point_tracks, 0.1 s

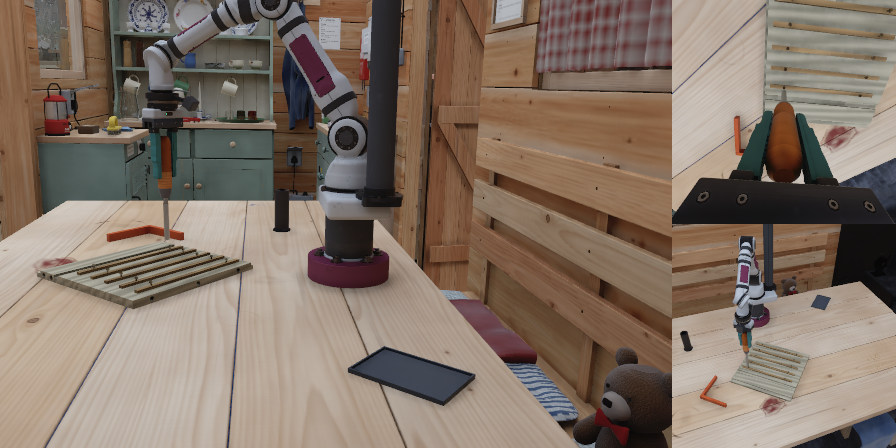R -376 -114 1351, -3 98 22, -56 17 -81, 30. Camera 1149, 2 -98 -22
0: (161.9, 116.0, 1.325)
1: (172.7, 170.2, 1.371)
2: (154.9, 172.4, 1.331)

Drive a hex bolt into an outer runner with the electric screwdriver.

0: (163.5, 117.0, 1.323)
1: (168.9, 171.9, 1.358)
2: (161.8, 172.8, 1.342)
